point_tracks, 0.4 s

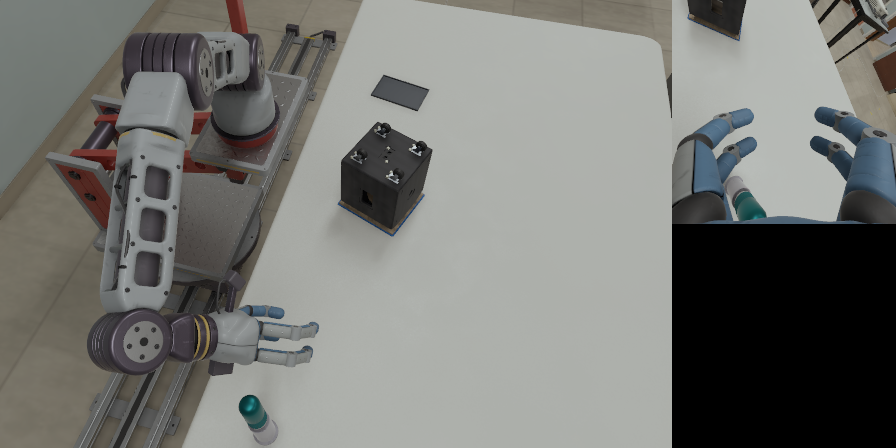R -67 167 752, 71 11 70, 69 13 -72, 65, tips 18 -40 141, 18 41 142, -18 38 140, -18 -41 142. Base. Camera 1001, 0 -54 -84
0: (224.6, 334.8, 0.668)
1: (275.4, 323.5, 0.782)
2: (309.7, 339.1, 0.722)
3: (0.018, -0.040, 0.141)
4: (0.018, 0.041, 0.142)
5: (-0.018, 0.038, 0.140)
6: (-0.018, -0.041, 0.142)
base: (0.000, 0.000, 0.000)

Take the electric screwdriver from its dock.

0: (220.1, 351.7, 0.634)
1: (245.0, 358.2, 0.760)
2: (306.6, 345.8, 0.711)
3: (0.019, -0.056, 0.147)
4: (0.018, 0.057, 0.147)
5: (-0.018, 0.057, 0.147)
6: (-0.018, -0.057, 0.147)
